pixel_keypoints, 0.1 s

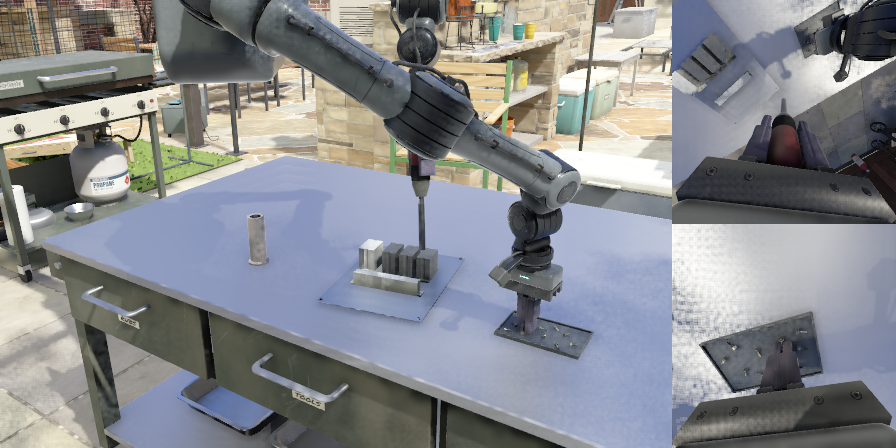R 345 181 1137, 6 92 39, -75 -22 62, 2. L 153 -98 1126, 4 99 11, 26 9 -96, 35. Base. Camera 601, -3 -93 -36

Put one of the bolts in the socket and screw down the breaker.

R692562501693652503684648500 L583314500587416511581415490 B500500500
